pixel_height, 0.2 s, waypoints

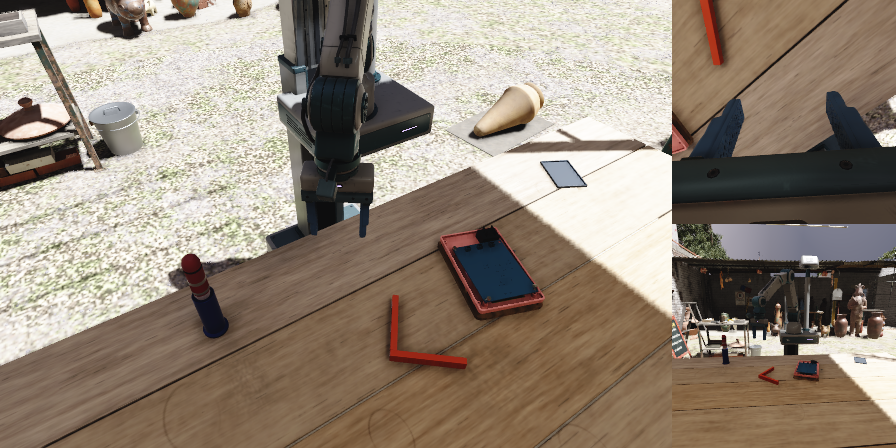R -6 495 506, -1 100 -4, -100 0 8, 72. Base. Camera 688, -1 69 72, 100 2 0

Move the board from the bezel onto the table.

R410221164501485500500 B500500501
